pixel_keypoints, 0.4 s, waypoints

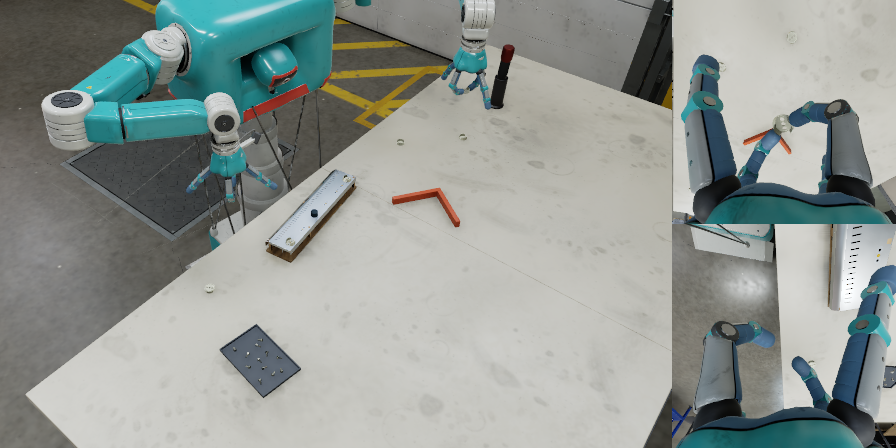R -237 -74 1436, 0 72 70, 8 70 -71, 30, tips 0 -22 111, 95 0 110, 0 22 111, -96 0 108. L 335 -342 1619, 0 72 70, 83 -39 40, 18, tips 0 16 111, 83 0 118, 0 -15 111, -83 0 118. Base. Camera 1091, 0 -71 -70

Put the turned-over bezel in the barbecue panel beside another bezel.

R390389500397441499396461502t500500500i501500499m500500500r500500500 L583288487583348485575350491t500498498i500500500m500505497r500500500 B500500500
